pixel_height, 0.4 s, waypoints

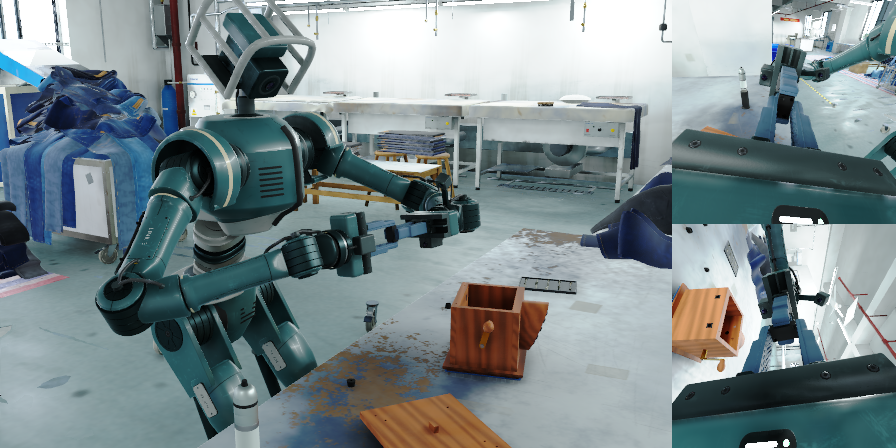R 93 335 1275, 75 0 66, -12 -98 13, 31. L 107 336 1287, -75 0 -66, -65 17 74, 17. Base. Camera 623, 0 24 97, 100 2 0

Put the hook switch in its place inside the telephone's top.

R388234289500500500516 L395232288500501499495 B500500500
